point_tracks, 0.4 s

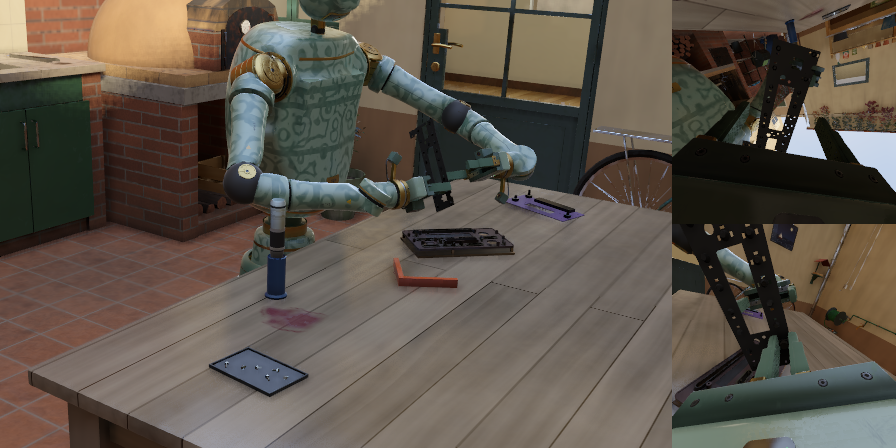R 256 -85 2002, 85 -12 52, 48 -24 -84, 14. L 304 -132 2074, -85 13 -51, 48 -23 -85, 92. Base. Camera 692, 5 -95 -30
0: (401.6, 192.5, 1.940)
1: (437.9, 189.2, 2.016)
2: (446.2, 185.4, 1.988)
10: (493.9, 165.2, 2.135)
11: (471.5, 163.1, 2.026)
12: (444.3, 176.0, 2.121)
base: (0.000, 0.000, 0.000)

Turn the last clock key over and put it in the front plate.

0: (401.6, 192.5, 1.940)
1: (438.4, 188.9, 2.014)
2: (445.6, 185.6, 1.989)
10: (486.3, 166.9, 2.123)
11: (463.4, 164.3, 2.014)
12: (436.4, 177.5, 2.109)
